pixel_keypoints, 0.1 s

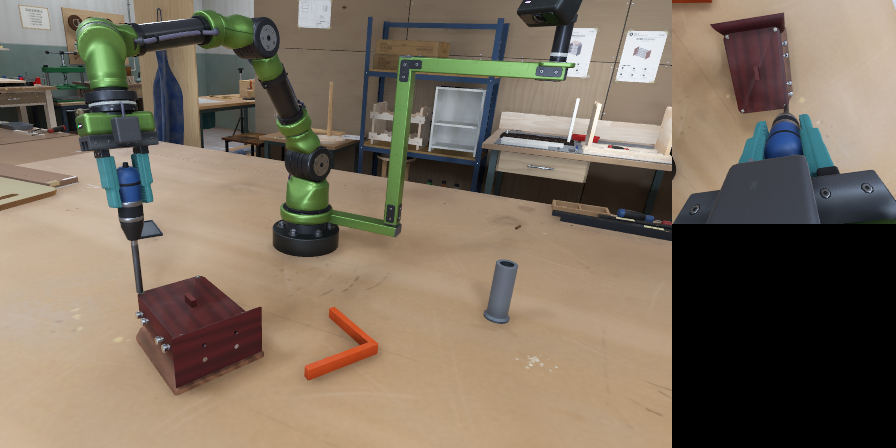R -310 -41 668, 10 98 19, -72 20 -67, 36. Camera 450, 5 -94 -35

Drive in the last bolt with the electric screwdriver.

R281344503312461499281469509
